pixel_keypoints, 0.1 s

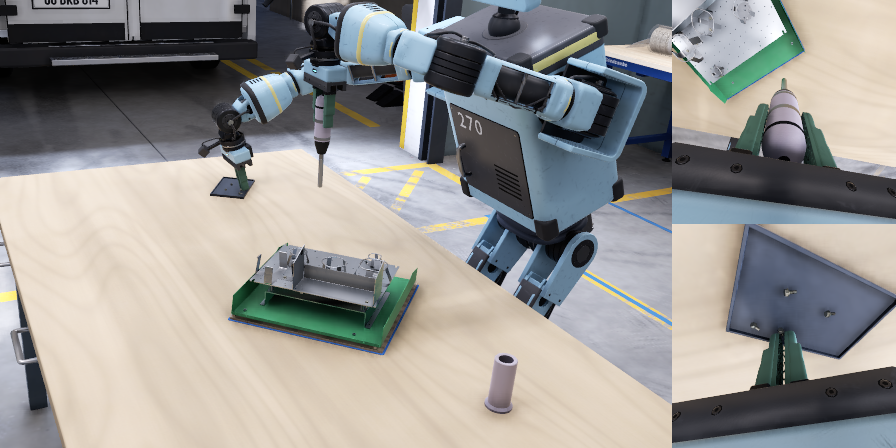R -263 -111 2189, 17 85 50, -48 -37 80, 4. L -28 -225 1655, -4 92 39, -46 -37 81, 36. Base. Camera 1546, 6 -92 -39

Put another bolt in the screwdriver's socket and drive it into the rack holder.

R397384499409444497404438500 L488259500485340491488344509
